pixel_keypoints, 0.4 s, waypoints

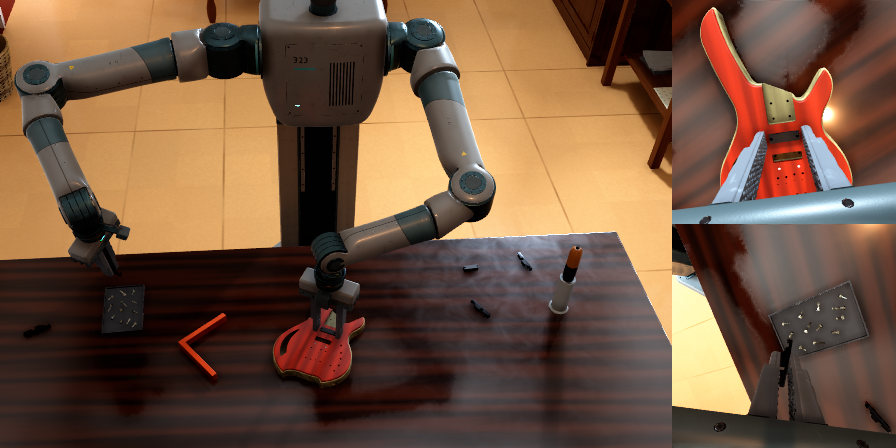R -539 104 1955, 1 53 85, -40 78 -48, 11. L -19 246 1932, -3 72 70, 92 29 -25, 46. Base. Camera 1547, 3 -72 -69

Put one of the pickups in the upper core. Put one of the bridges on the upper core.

R301537472316559476313570480 L492600498505658497477644498 B500500500
